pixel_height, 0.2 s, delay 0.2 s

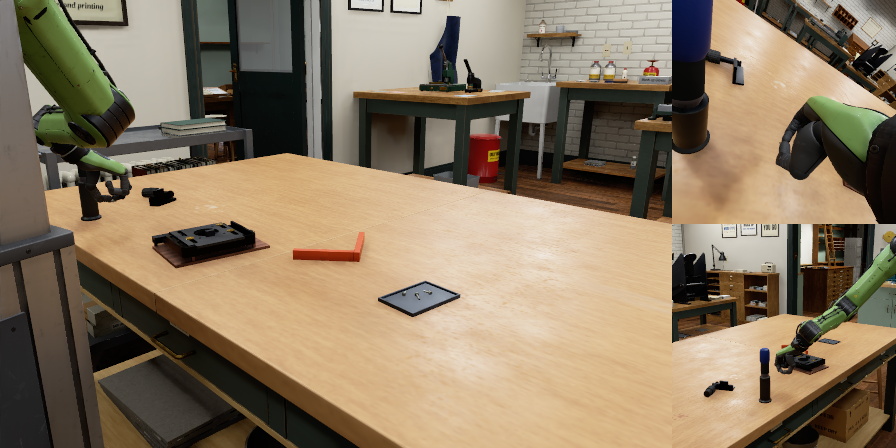R -519 328 1263, 0 100 7, 83 -4 55, 0, tips 18 40 106, 19 54 108, 6 43 70, -10 41 63. Base. Camera 389, 0 29 96, 100 1 0

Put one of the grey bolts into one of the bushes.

R136209050477506479501t500501499i500499499m500500500r500500500 B500500500
